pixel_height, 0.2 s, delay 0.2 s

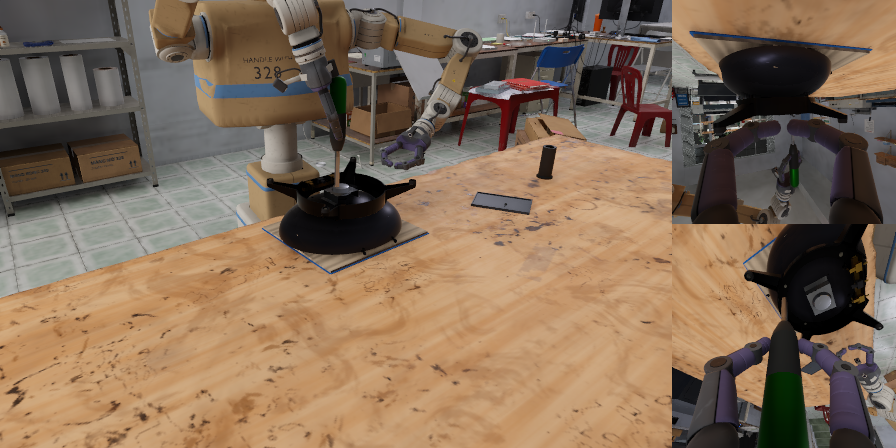R 0 274 1009, 32 95 3, -12 1 99, 26, tips 0 -22 146, 0 21 146. L 141 429 1228, -57 38 -73, 79 0 -61, 6, tips 0 11 131, 0 -11 131. Base. Camera 542, 0 43 90, 100 0 0

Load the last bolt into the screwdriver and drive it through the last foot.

R336117294500500500485t500528487i500461479 L391166113500500500501t500500500i500500500
